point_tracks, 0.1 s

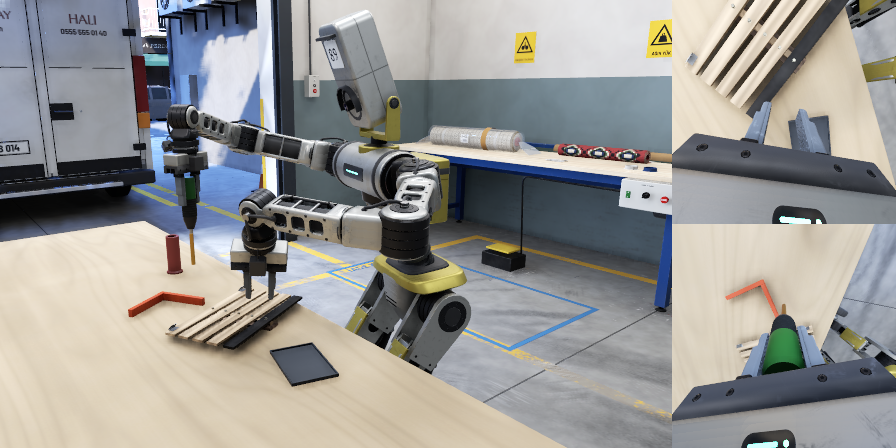R -377 -62 1433, 1 97 23, 49 -20 85, 37. L -160 143 1178, -7 84 55, 100 5 5, 36. Base. Camera 1306, -1 -97 -24
0: (184.7, 151.7, 1.406)
1: (179.9, 200.5, 1.409)
2: (195.8, 196.8, 1.458)
10: (258.6, 244.7, 1.112)
11: (272.2, 291.6, 1.179)
12: (245.6, 290.5, 1.176)
base: (0.000, 0.000, 0.000)

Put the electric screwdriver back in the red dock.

0: (178.3, 144.4, 1.446)
1: (178.3, 190.6, 1.466)
2: (184.4, 189.5, 1.482)
10: (271.7, 235.1, 1.094)
11: (287.6, 289.7, 1.138)
12: (259.1, 288.3, 1.141)
